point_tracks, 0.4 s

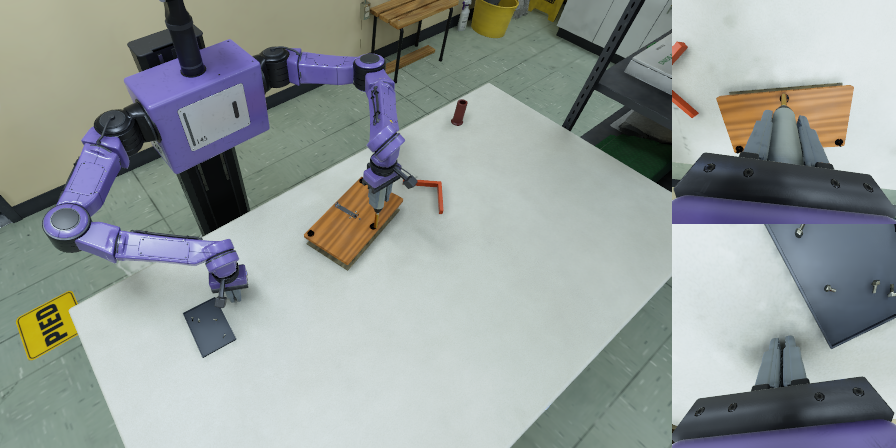R -286 205 1197, -1 61 79, -98 14 -12, 7. L 122 -70 1190, 0 61 79, -80 48 -37, 32. Base. Camera 1088, 0 -61 -79
0: (226.0, 273.2, 1.102)
1: (239.2, 294.2, 1.199)
2: (229.5, 295.8, 1.195)
10: (381.8, 167.8, 1.095)
11: (371.2, 202.6, 1.180)
12: (385.1, 194.1, 1.199)
base: (0.000, 0.000, 0.000)

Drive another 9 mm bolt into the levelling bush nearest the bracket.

0: (225.7, 273.2, 1.101)
1: (240.2, 294.0, 1.198)
2: (228.3, 296.0, 1.194)
10: (381.9, 167.9, 1.095)
11: (375.6, 200.0, 1.186)
12: (380.9, 196.8, 1.193)
